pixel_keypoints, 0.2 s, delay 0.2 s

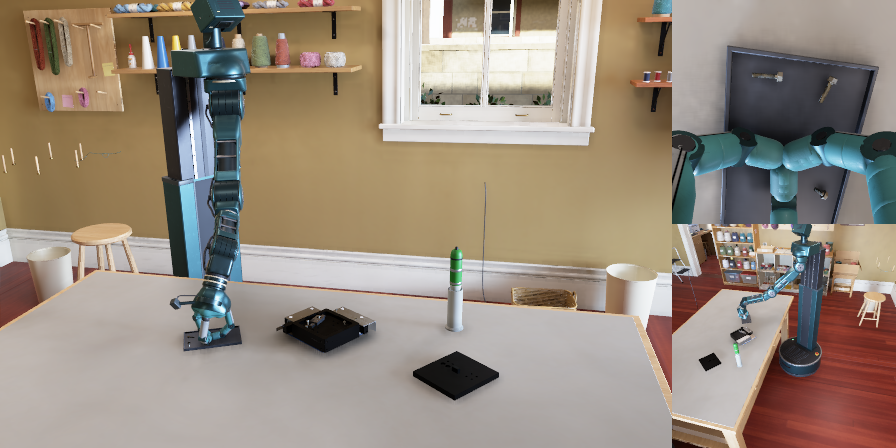R -332 303 1655, -14 90 42, 17 -40 90, 0, tips 0 -9 136, 7 4 135, -8 5 137. Base. Camera 1548, -3 -95 -30

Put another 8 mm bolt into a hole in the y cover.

R376612500372672502374667498t500503498i498499499m504498497 B500500500
